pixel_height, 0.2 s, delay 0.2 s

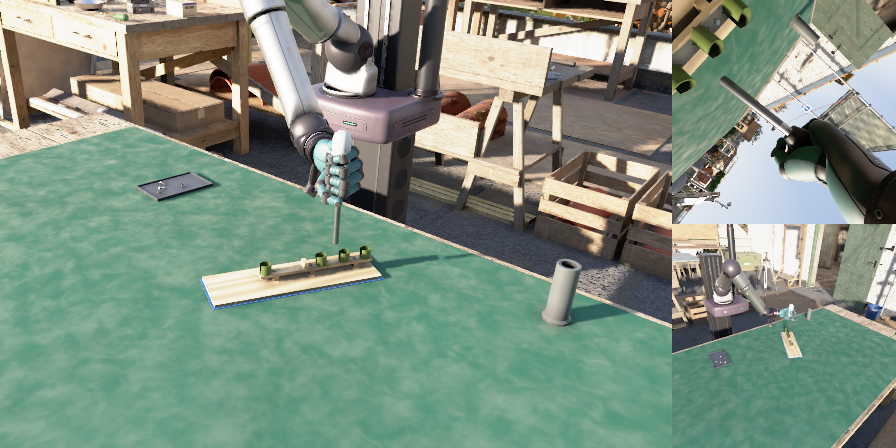R 5 417 953, -35 2 -94, 94 5 -34, 0, tips 35 65 102, 20 38 68, 5 37 68, -9 32 64, -22 31 61. Base. Camera 604, 2 44 90, 100 -5 0

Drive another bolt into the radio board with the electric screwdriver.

R316195183501500500500t499503498i501507488m500508489r499510492l500508488 B500500500
